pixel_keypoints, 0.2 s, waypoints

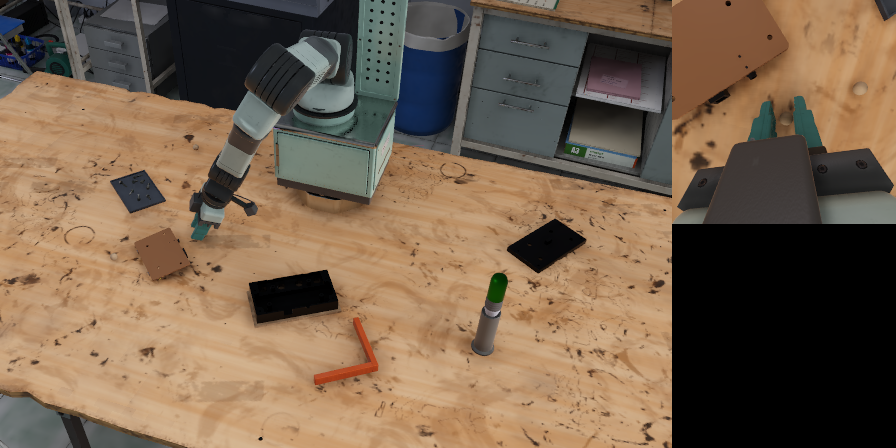R -331 14 1694, -44 58 68, -12 -79 60, 24. Camera 1161, 3 -75 -66

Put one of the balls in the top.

R378462500362515502362499498
